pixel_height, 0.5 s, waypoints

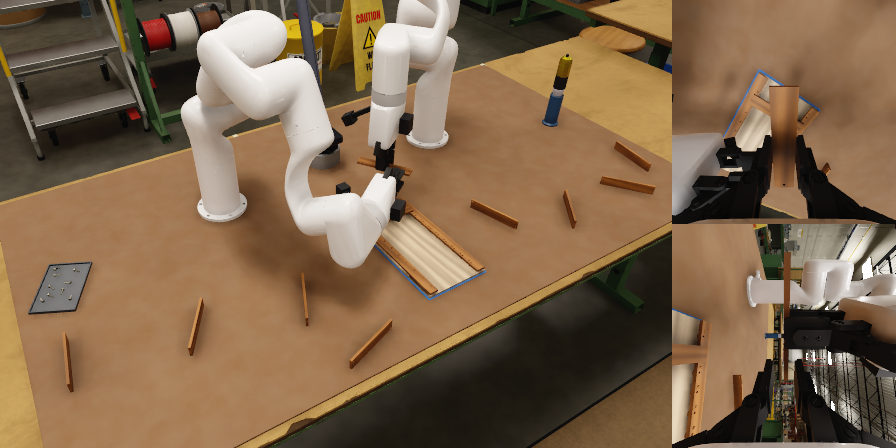R 129 752 1068, 42 1 91, 0 -100 1, 22. L 109 727 1126, -1 100 -1, 42 1 91, 24. Camera 900, 0 64 77, 100 1 0

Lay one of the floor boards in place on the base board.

R379206136445489469506 L382169139492460497494
